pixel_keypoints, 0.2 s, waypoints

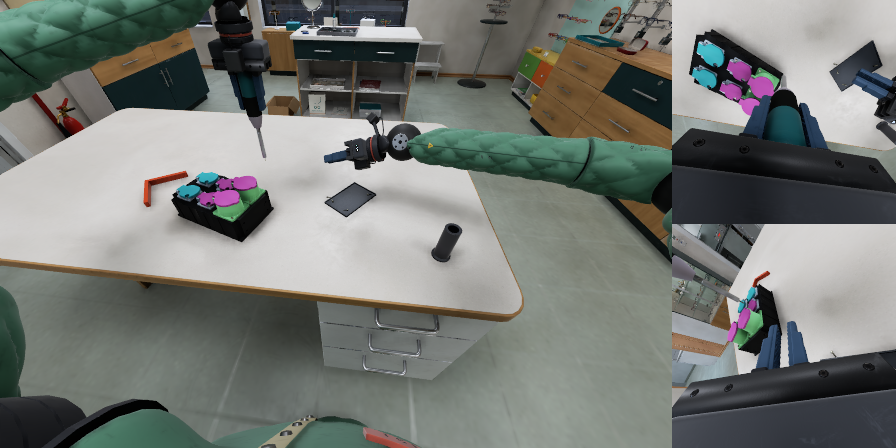R -17 -186 705, -88 7 46, 45 -13 88, 11. L -197 -284 582, 0 69 72, 99 9 -8, 36. Base. Camera 526, 0 -70 -72

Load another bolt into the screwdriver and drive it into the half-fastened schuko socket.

R533389491492407505498411502 L377237485404329488385328487 B500500500
